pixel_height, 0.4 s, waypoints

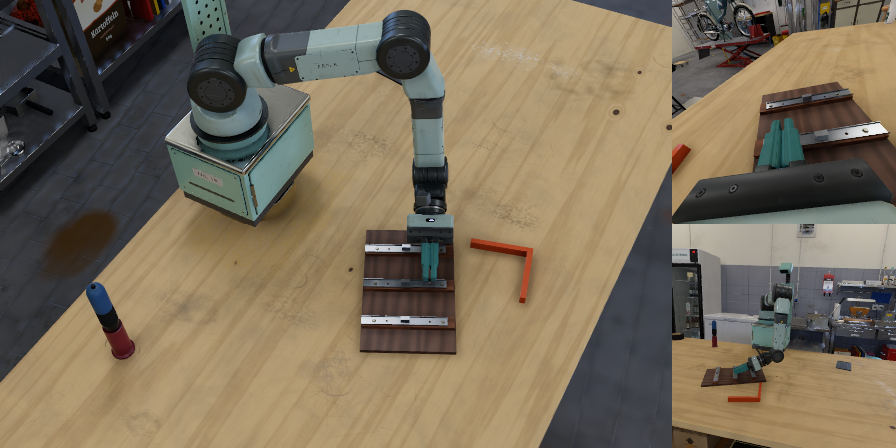R 104 1415 1037, -6 35 -93, -100 0 7, 5. Camera 1465, -5 77 64, 100 6 0

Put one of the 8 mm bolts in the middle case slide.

R429274046500500500498
